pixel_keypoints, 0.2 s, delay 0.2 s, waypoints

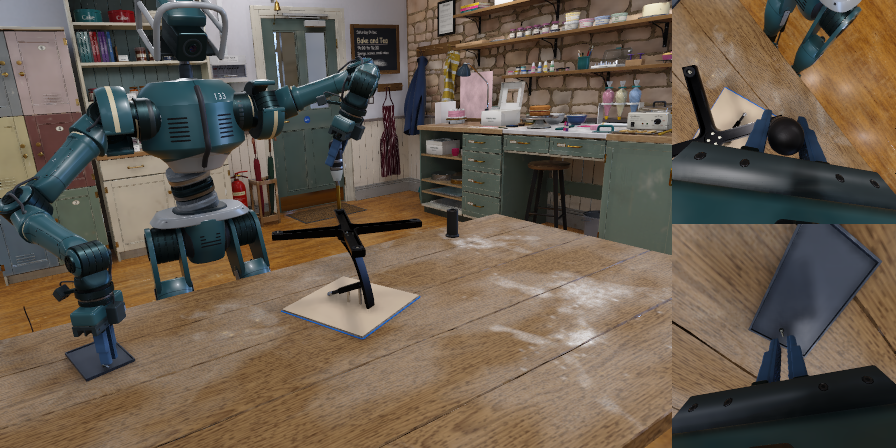R -462 267 944, 6 96 27, 6 -27 96, 10. L -7 -171 1235, -36 84 41, 36 -29 89, 34. Base. Camera 515, -6 -96 -27

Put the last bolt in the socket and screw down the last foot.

R255616502261703502270691502 L513344504498406491495408516 B500500500
